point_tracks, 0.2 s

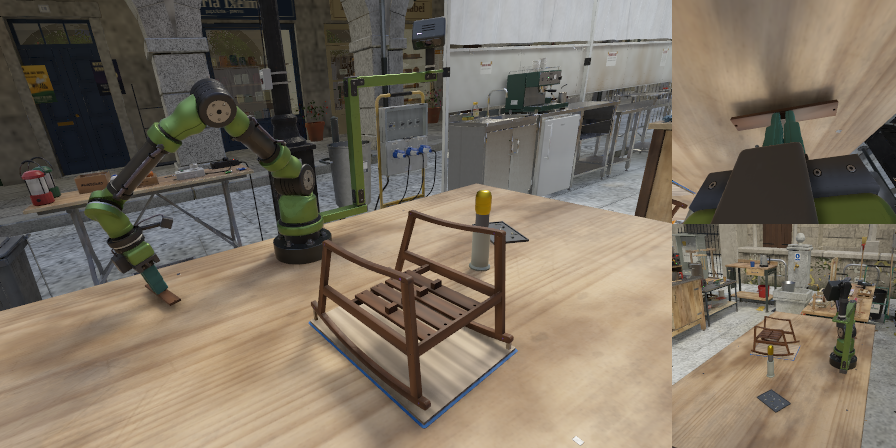R -421 147 814, 25 83 50, -74 -17 65, 7. Camera 416, -9 -93 -35
0: (130.1, 244.5, 0.754)
1: (159.9, 286.6, 0.805)
2: (155.4, 283.3, 0.823)

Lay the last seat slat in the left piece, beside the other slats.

0: (139.5, 240.0, 0.741)
1: (169.0, 282.4, 0.795)
2: (165.4, 280.0, 0.808)
